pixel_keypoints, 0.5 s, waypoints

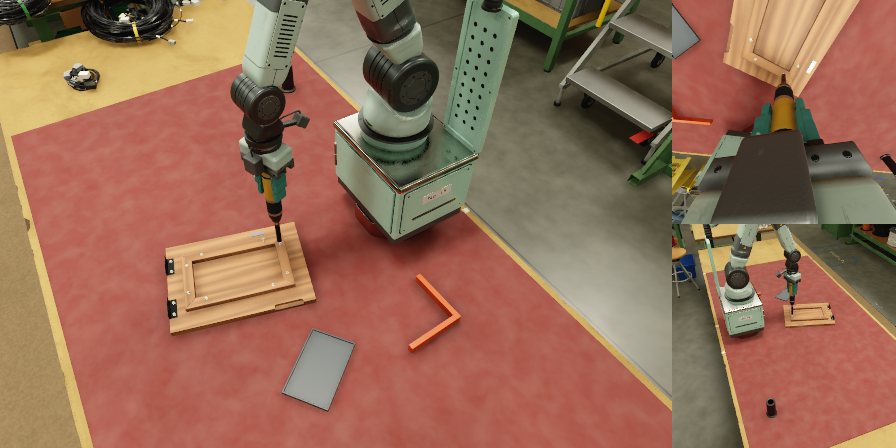R -131 -70 1012, 1 65 76, -79 -46 40, 32. Camera 1690, -1 -65 -76

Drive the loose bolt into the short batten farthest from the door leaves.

R429381502439452508432446496
